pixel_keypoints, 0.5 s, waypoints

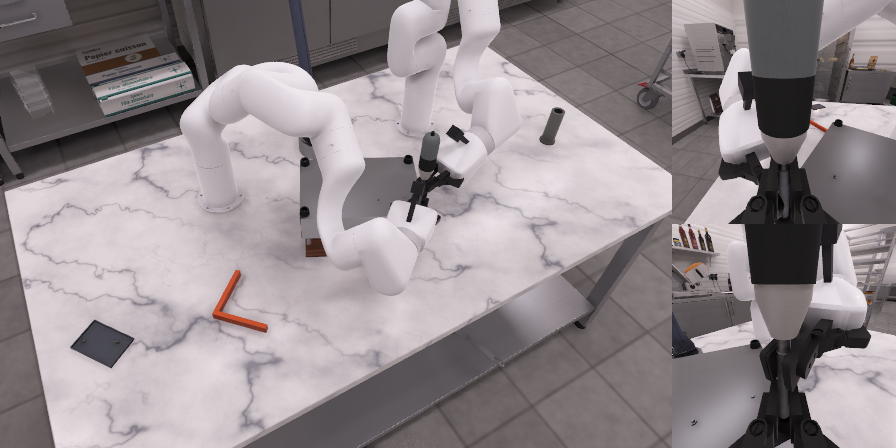R 188 -49 1178, 34 -57 74, 94 27 -22, 10. L 204 -93 1163, -76 58 -29, -63 -58 51, 10. Camera 1049, 0 -66 -75

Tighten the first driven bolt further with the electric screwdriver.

R569512498577464497586467499 L627392499587432497593440501
